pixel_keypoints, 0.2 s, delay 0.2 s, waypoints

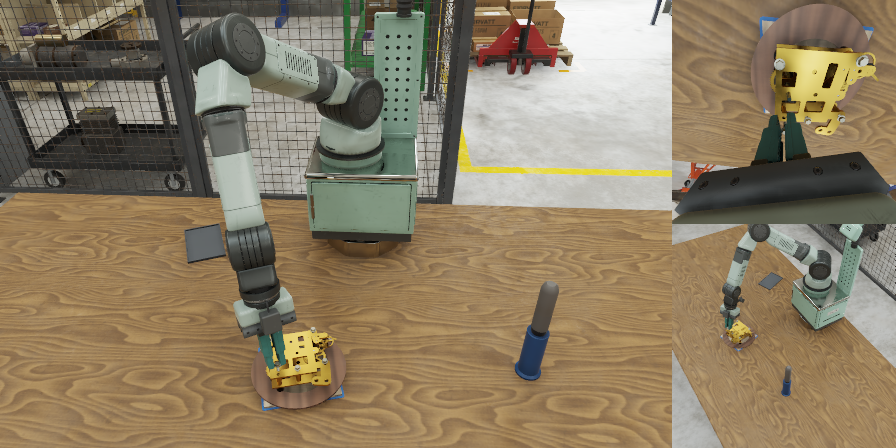R -111 242 925, 13 92 37, 91 -26 32, 11. Camera 806, -3 -82 -57

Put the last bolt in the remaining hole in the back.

R426616504433704506444698502
